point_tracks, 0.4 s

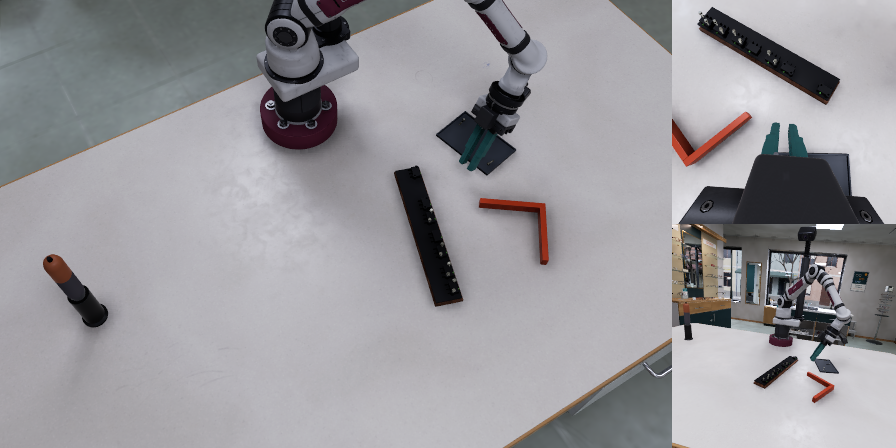R 272 -128 1377, -31 72 62, -63 -65 43, 12. Camera 1184, -1 -51 -86
0: (495.2, 112.3, 1.302)
1: (473.8, 165.3, 1.370)
2: (462.5, 155.7, 1.384)

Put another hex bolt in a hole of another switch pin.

0: (503.3, 83.5, 1.351)
1: (485.5, 135.7, 1.423)
2: (473.5, 127.3, 1.435)
